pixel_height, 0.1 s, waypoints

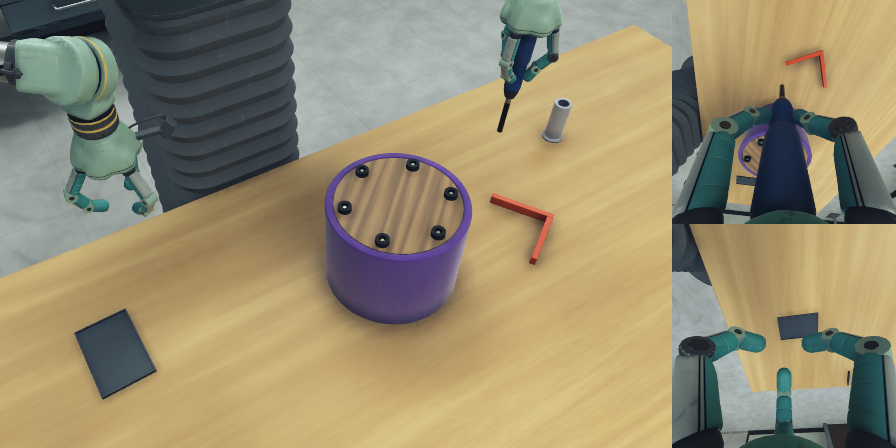R -314 685 630, 0 100 0, -8 0 -100, 44, tips 0 -30 133, 26 15 133, -26 15 132. L 311 630 886, 0 100 -1, 97 0 -24, 22, tips 0 19 147, 19 -12 147, -13 -7 146. Base. Camera 973, 0 76 65, 100 0 0

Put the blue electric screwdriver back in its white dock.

R124202287500500500499t500500500i500500500m500500500 L539057323499500500486t500474485i470522477m529516478 B500500500
